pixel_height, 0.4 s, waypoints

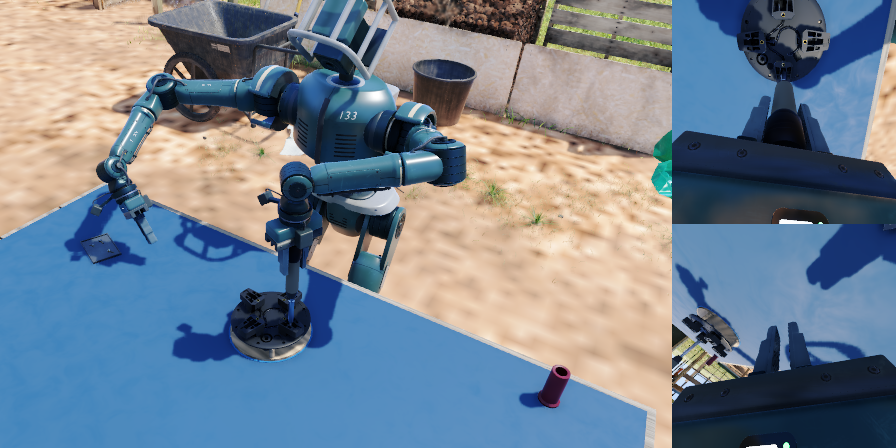R -438 903 1173, 49 81 -33, -45 56 70, 13. L -41 738 894, 0 100 0, 80 0 60, 35. Base. Camera 980, 4 57 82, 100 -7 0

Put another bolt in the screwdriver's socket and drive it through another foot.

R134233077533542504500 L292264243500500500466 B500500500
